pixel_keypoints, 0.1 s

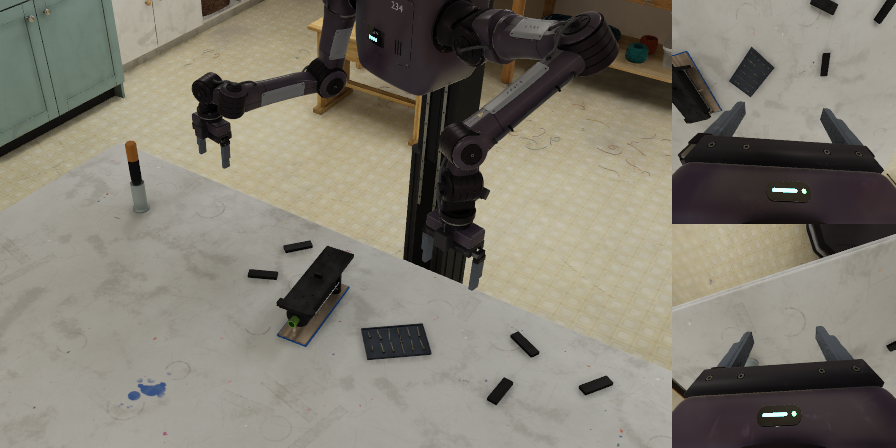R -335 -186 2175, -2 79 61, 72 44 -54, 90. L 230 91 1597, -1 80 60, 70 44 -57, 110. Base. Camera 1332, 1 -79 -61

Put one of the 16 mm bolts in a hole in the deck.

R375341500366386500391409500 L626494528642581531598547520 B500500500
